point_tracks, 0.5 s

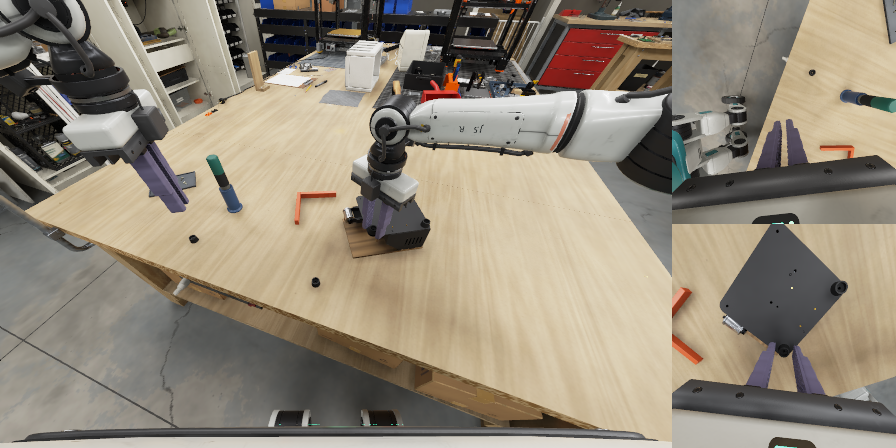R 91 10 544, 0 67 75, 65 56 -51, 32. L -290 -40 410, 0 68 74, -18 -72 66, 10. Base. Head 0 48. Camera 510, 0 -67 -74
0: (379.8, 188.4, 0.455)
1: (364.9, 221.0, 0.558)
2: (380.7, 233.3, 0.531)
10: (132.8, 138.4, 0.321)
11: (178.6, 195.9, 0.419)
12: (174.0, 206.5, 0.400)
base: (0.000, 0.000, 0.000)
head: (-0.002, 0.839)

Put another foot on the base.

0: (377.9, 176.4, 0.425)
1: (361.0, 212.0, 0.530)
2: (380.9, 227.1, 0.498)
10: (132.9, 138.4, 0.321)
11: (178.7, 195.8, 0.419)
12: (174.0, 206.5, 0.400)
